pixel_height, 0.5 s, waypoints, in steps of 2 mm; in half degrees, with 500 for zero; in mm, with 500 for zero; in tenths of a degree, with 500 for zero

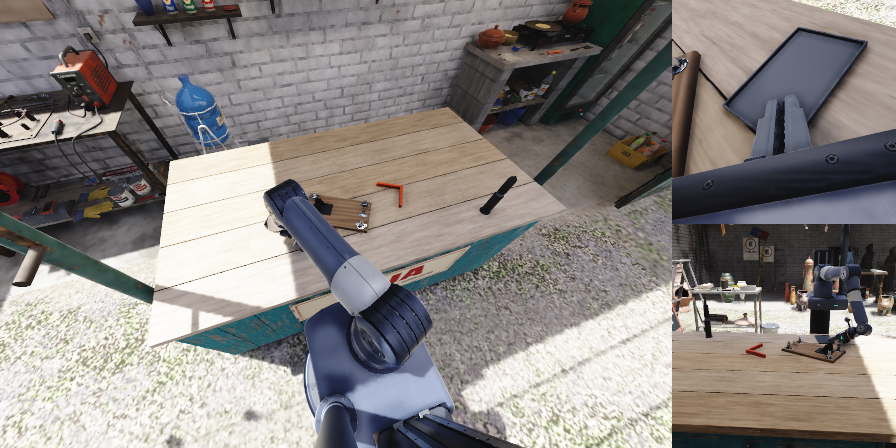R -47 827 455, 86 45 -24, -26 0 -96, 6. Base. Camera 1604, 0 82 57, 100 0 0

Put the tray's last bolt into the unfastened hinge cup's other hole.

R323244395500500501495 B500500500
